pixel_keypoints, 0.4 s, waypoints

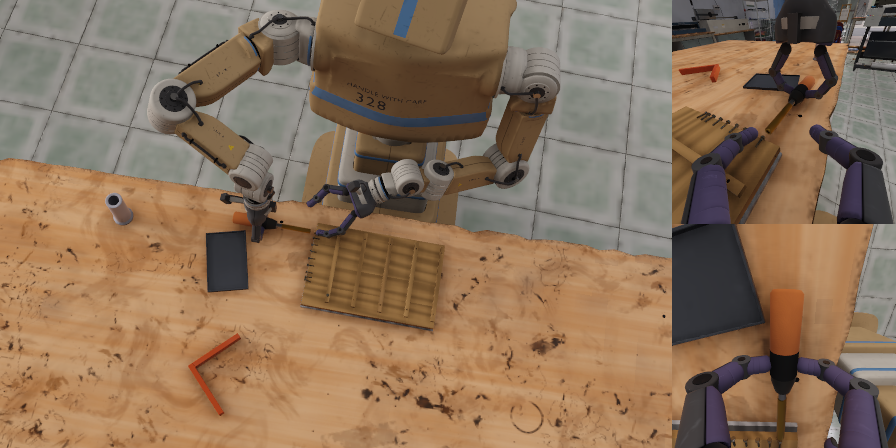R -176 -1 1852, 0 37 93, 19 -91 36, 23, tips 0 -20 130, 0 20 130. L -45 -16 1830, -90 38 22, -30 -89 35, 60, tips 0 38 146, 0 -38 147. Base. Camera 1742, 2 -37 -93

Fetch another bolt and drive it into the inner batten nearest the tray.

R425471499428507501430491498t500514491i500479489 L524458504475463504485512503t500499500i500500500 B500500500
